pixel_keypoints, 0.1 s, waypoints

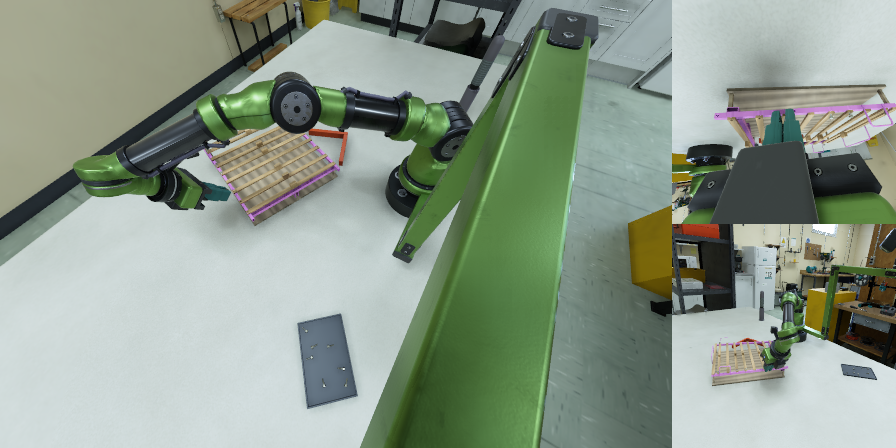R -282 -75 555, 33 0 94, -79 -54 28, 6. Camera 528, 0 -47 -88

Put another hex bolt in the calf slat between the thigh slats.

R338443504389457505385451501
